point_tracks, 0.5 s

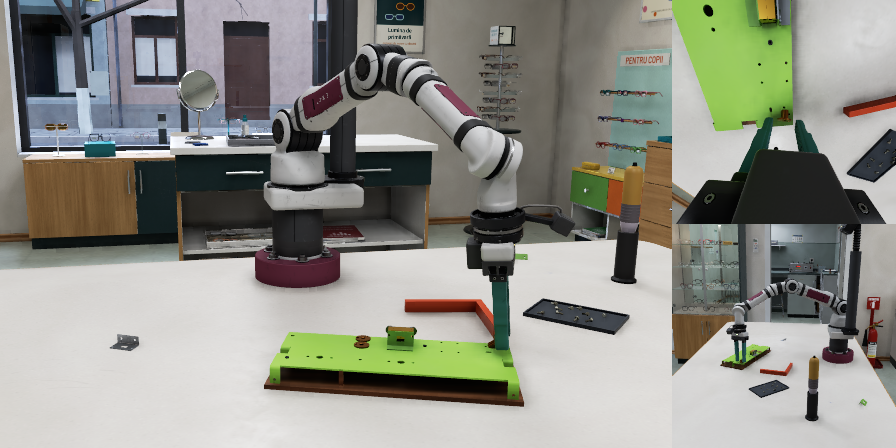R 227 149 939, 10 96 26, 27 -28 92, 32. Camera 385, 1 -98 -20
0: (497.9, 248.8, 0.908)
1: (500.6, 341.1, 0.915)
2: (502.6, 324.8, 0.963)

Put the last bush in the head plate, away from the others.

0: (497.0, 251.8, 0.909)
1: (499.8, 344.0, 0.916)
2: (501.8, 327.6, 0.964)
